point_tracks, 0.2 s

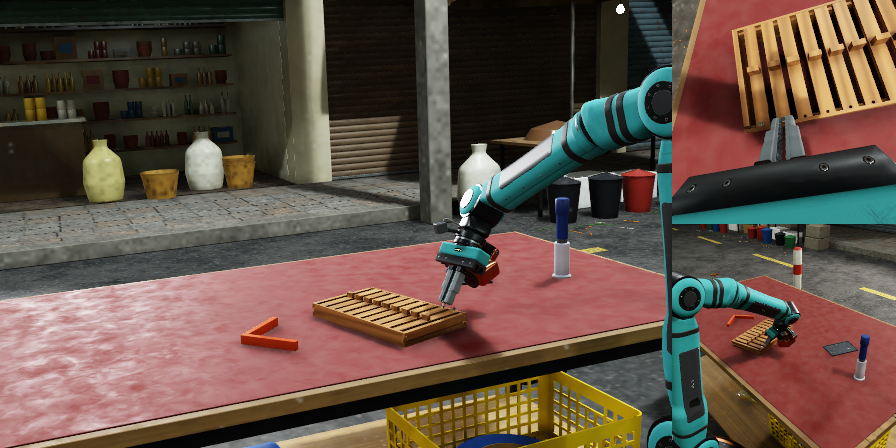R 244 163 1671, -39 90 -17, -62 -12 78, 6. Base. Camera 532, -5 -98 -19
0: (465.5, 247.5, 1.692)
1: (450.2, 298.3, 1.661)
2: (441.5, 295.9, 1.681)
base: (0.000, 0.000, 0.000)

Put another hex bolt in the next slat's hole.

0: (465.6, 248.8, 1.692)
1: (450.2, 299.6, 1.661)
2: (441.8, 297.3, 1.681)
